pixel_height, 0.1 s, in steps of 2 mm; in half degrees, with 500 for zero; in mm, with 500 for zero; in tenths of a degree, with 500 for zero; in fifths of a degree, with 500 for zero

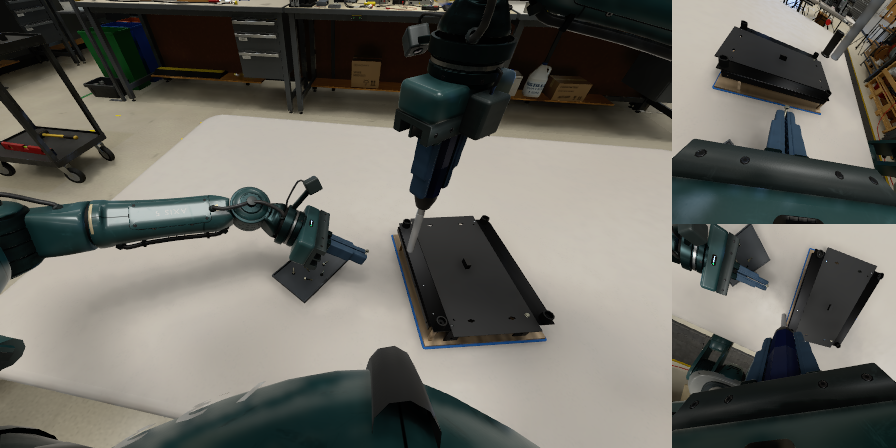R 117 204 278, 0 100 -1, 84 0 55, 29. L 42 400 319, 89 44 -11, -4 -17 -99, 2. Base. Head 10 45. Camera 1248, 0 71 71, 100 0 0

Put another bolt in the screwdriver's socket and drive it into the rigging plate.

R393172524501519500471 L361253432509504477498
